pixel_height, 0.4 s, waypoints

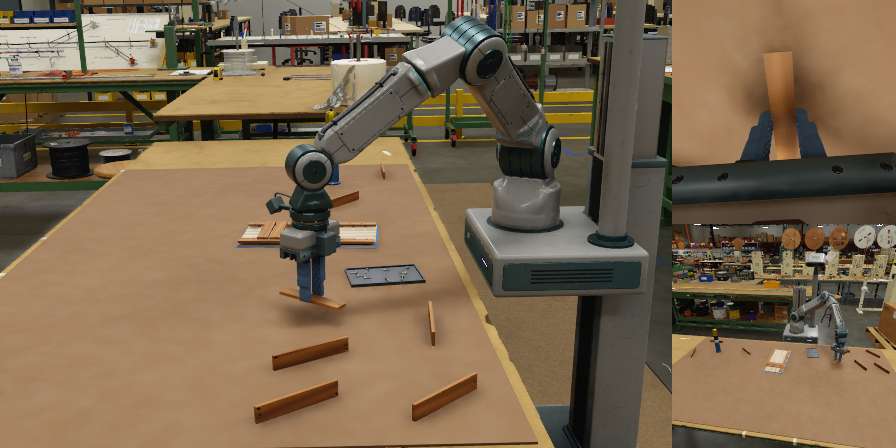R -52 500 1273, -1 100 -1, 61 1 80, 24. Base. Camera 547, -1 28 96, 100 2 0

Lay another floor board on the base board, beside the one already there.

R305261065502453499496 B500500500
